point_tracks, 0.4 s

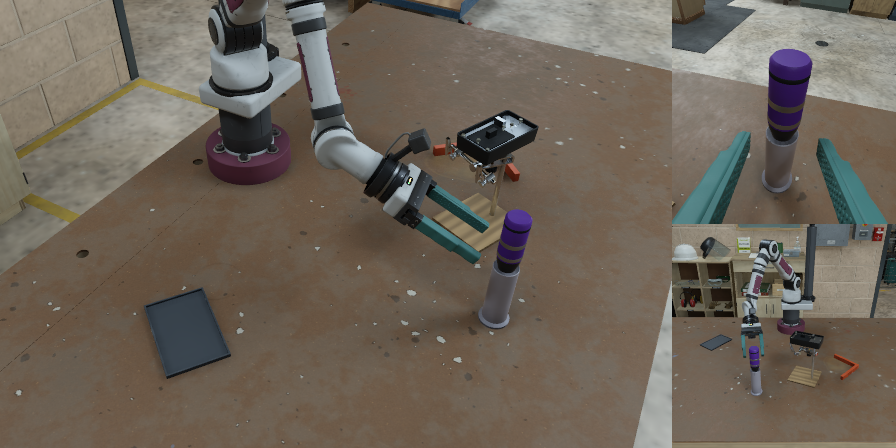R 200 22 914, 83 55 8, -34 61 -71, 58. Camera 767, 1 -75 -66
0: (405.6, 191.6, 0.905)
1: (479.1, 221.4, 0.942)
2: (469.0, 255.9, 0.887)

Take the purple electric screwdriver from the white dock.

0: (420.2, 194.0, 0.899)
1: (493.6, 223.9, 0.937)
2: (484.4, 258.8, 0.881)
